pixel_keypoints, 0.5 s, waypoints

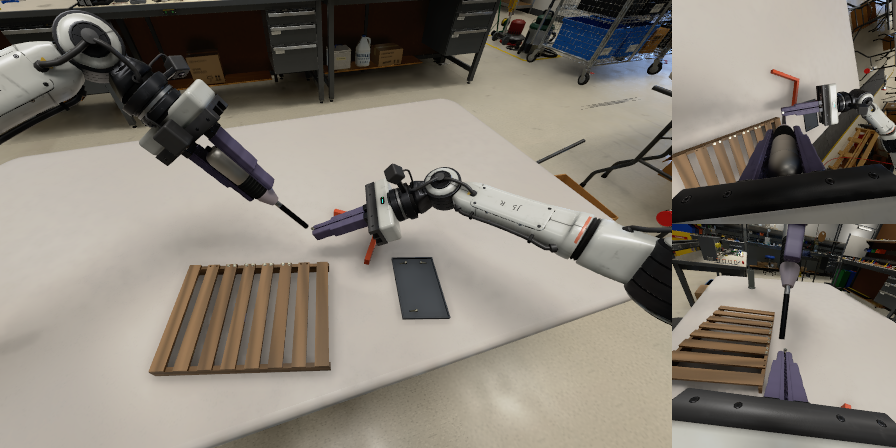R -34 16 581, -88 30 37, 2 -74 67, 2. L -138 -65 476, 59 55 59, 81 -38 -45, 36. Base. Head 1 48. Camera 538, 0 -67 -74

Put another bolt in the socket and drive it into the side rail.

R533483476480515482480506475 L360366498430433503413451493 B500500500
